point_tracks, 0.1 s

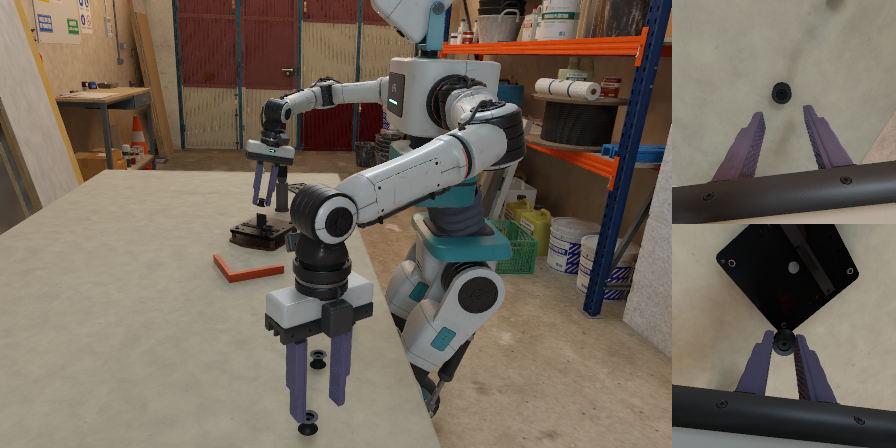R -214 -67 1438, -20 94 26, -93 -10 -35, 26. L -24 232 652, -4 95 32, 82 -16 55, 50. Base. Camera 491, 4 -95 -32
0: (267.7, 159.3, 1.407)
1: (268.5, 200.9, 1.446)
2: (252.8, 198.9, 1.430)
10: (319.4, 319.6, 0.613)
11: (338.6, 391.4, 0.671)
12: (293.9, 410.1, 0.633)
base: (0.000, 0.000, 0.000)

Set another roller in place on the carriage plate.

0: (267.5, 160.1, 1.405)
1: (264.2, 201.2, 1.440)
2: (257.3, 200.4, 1.433)
10: (317.3, 320.7, 0.616)
11: (336.6, 392.0, 0.674)
12: (292.0, 410.7, 0.636)
